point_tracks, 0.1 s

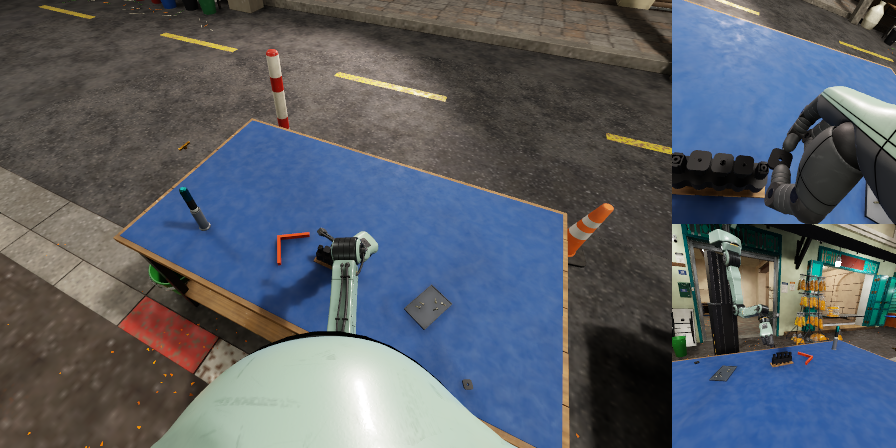R 56 106 992, -21 49 85, 73 -50 47, 11, tips 23 35 129, 24 76 131, 8 54 77, -14 51 69. Base. Camera 989, 0 -61 -79
0: (361.3, 238.3, 0.890)
1: (348.1, 256.3, 0.985)
2: (354.3, 251.3, 0.999)
3: (0.023, 0.035, 0.129)
4: (0.024, 0.076, 0.131)
5: (0.008, 0.054, 0.077)
6: (-0.014, 0.051, 0.069)
base: (0.000, 0.000, 0.000)

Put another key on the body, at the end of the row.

0: (348.4, 231.3, 0.919)
1: (336.5, 250.7, 1.010)
2: (341.0, 246.0, 1.024)
3: (0.022, 0.036, 0.127)
4: (0.025, 0.071, 0.129)
5: (0.008, 0.053, 0.077)
6: (-0.014, 0.050, 0.068)
